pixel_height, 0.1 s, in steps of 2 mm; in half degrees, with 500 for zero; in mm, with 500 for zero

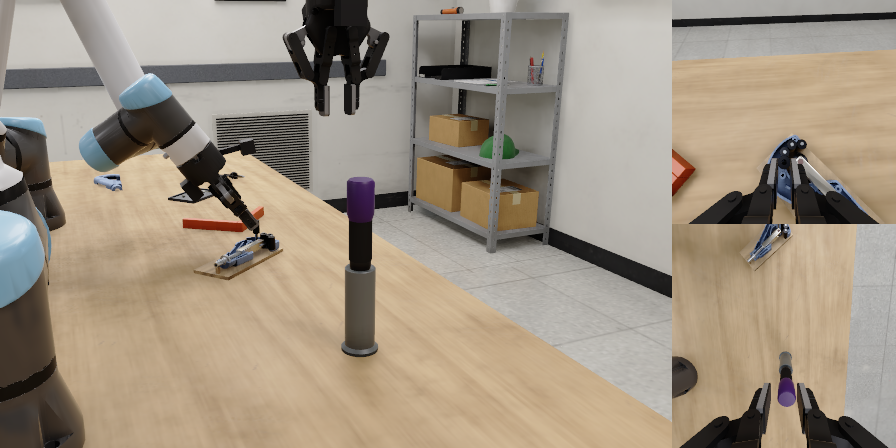R 1 83 839, 0 100 0, 93 0 37, 28. L -166 332 1164, 56 81 17, 30 -1 -95, 12. Camera 1163, 0 29 96, 100 0 0

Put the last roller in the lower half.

R336094540 L245218413500500500488
